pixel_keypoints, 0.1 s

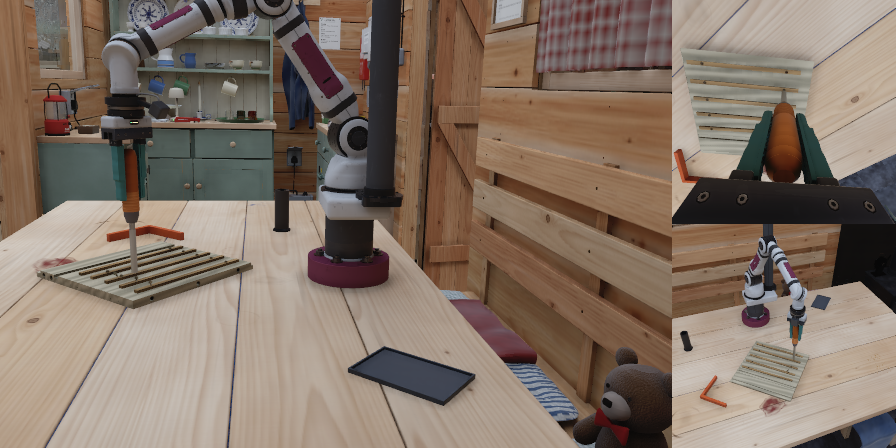R -375 -57 1122, -2 98 22, -56 17 -81, 30. Camera 1149, 2 -98 -22

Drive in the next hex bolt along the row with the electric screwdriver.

R293356499302453488292456509
